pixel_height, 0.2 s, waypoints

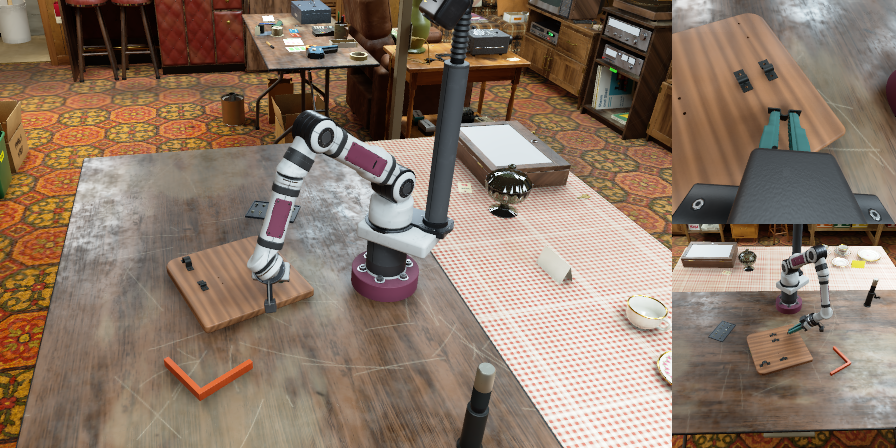R -117 882 1172, 2 70 71, 100 0 -3, 10. Camera 932, 2 52 85, 100 -3 0

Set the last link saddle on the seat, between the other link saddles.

R275276058500500500496
